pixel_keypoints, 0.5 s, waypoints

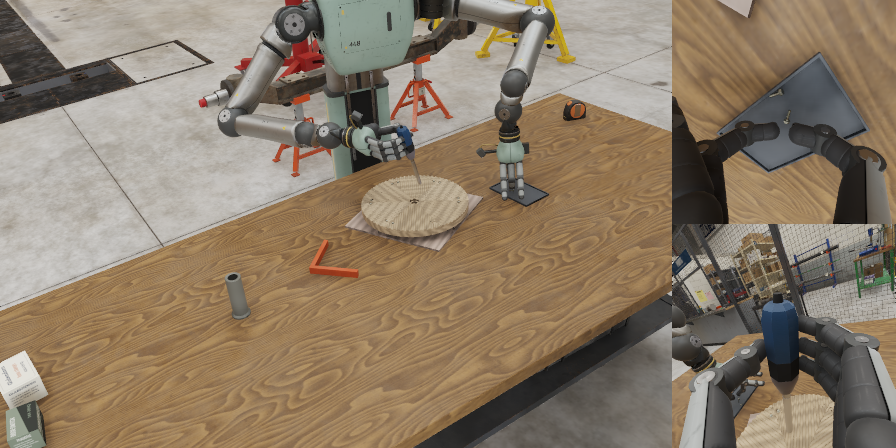R 180 -222 1765, 84 13 -52, -44 72 -54, 25, tips 0 -23 145, 23 19 146, 0 19 146, -23 19 146. L 525 -114 1975, 16 89 42, 19 -45 87, 8, tips 0 14 129, 23 -100 131, 0 -12 130, -23 -103 129. Base. Camera 1801, -11 -84 -53

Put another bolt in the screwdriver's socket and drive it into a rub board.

R548352525583350509578363518t500532485i500483493m500481492r500481492 L672385500673438502674445498t500500500i500496496m500500500r500500500 B500500500
